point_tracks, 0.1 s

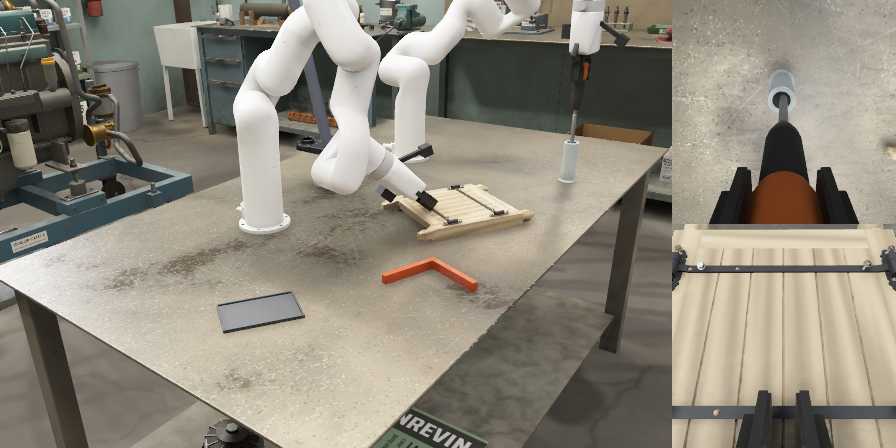R 214 -59 1485, 73 48 49, 35 36 -86, 14. L 640 -400 1617, 3 92 39, -64 32 -70, 37. Camera 596, -3 -92 -39
0: (389.9, 172.7, 1.426)
1: (420.7, 196.3, 1.500)
2: (427.4, 200.9, 1.470)
10: (585.5, 22.3, 1.571)
11: (575.7, 71.9, 1.597)
12: (583.5, 68.8, 1.637)

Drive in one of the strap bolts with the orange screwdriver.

0: (389.9, 174.2, 1.428)
1: (420.3, 198.1, 1.502)
2: (427.0, 202.8, 1.472)
10: (585.9, 3.0, 1.536)
11: (578.4, 53.1, 1.576)
12: (581.4, 52.1, 1.590)
